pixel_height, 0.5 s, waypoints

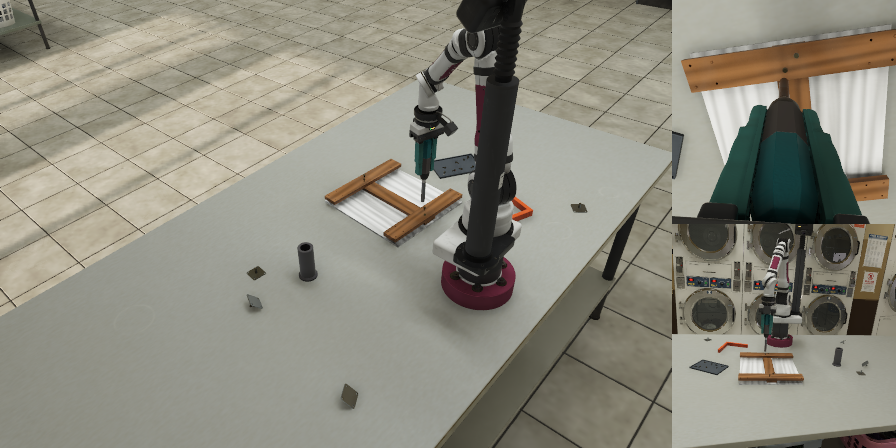R 195 816 1243, 0 100 0, -87 0 -49, 27. Camera 975, -3 62 78, 100 5 0

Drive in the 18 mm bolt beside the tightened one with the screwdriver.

R425169156500500500473
